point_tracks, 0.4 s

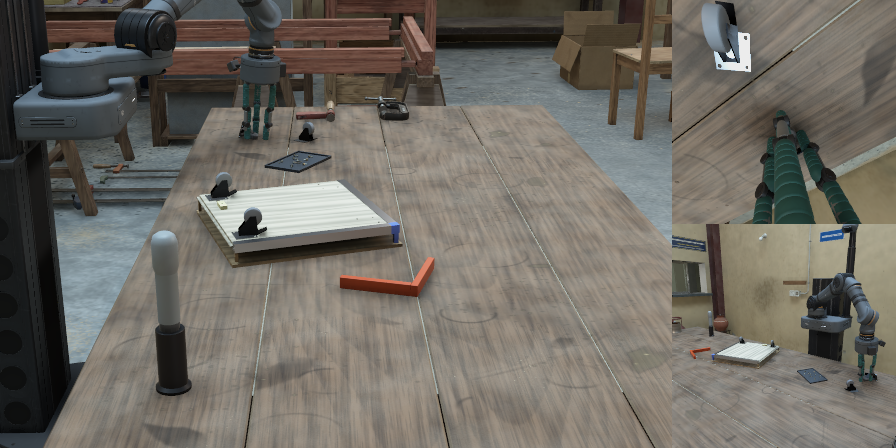R -206 -236 2600, -9 93 36, 14 36 -92, 38. Base. Camera 649, -1 -94 -33
0: (258.1, 86.1, 2.557)
1: (254.6, 128.4, 2.626)
2: (256.1, 134.7, 2.573)
base: (0.000, 0.000, 0.000)

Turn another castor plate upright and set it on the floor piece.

0: (253.8, 83.1, 2.558)
1: (254.0, 126.7, 2.621)
2: (257.1, 131.2, 2.576)
